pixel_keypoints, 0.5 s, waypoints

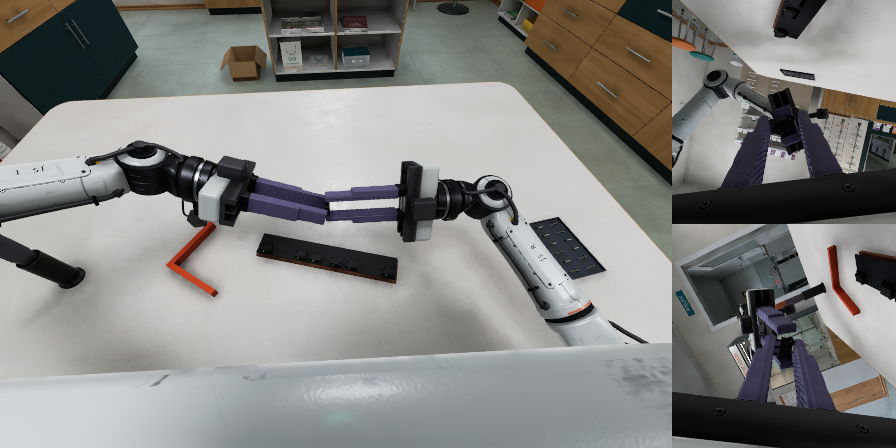R -6 -30 425, -100 6 -2, 4 91 42, 22. L -29 -26 424, 96 21 21, -4 -59 81, 35. Base. Camera 522, 0 -56 -83

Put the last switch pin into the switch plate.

R569464493498468532499484506 L383441472462450496458491464 B500500500
